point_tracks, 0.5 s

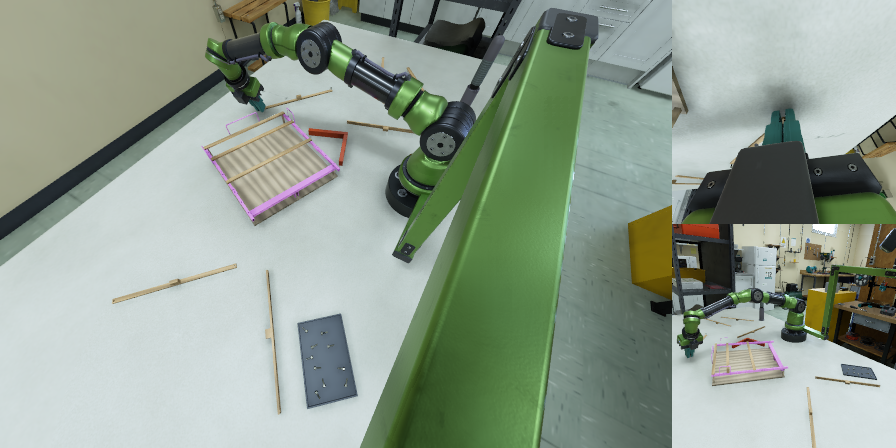R -272 -420 800, 15 11 98, -93 -31 17, 6. Camera 528, 0 -47 -88
0: (239.9, 80.8, 0.682)
1: (262.1, 106.1, 0.798)
2: (255.7, 104.5, 0.803)

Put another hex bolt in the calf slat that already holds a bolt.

0: (241.8, 80.4, 0.687)
1: (263.3, 105.6, 0.803)
2: (257.5, 104.1, 0.807)
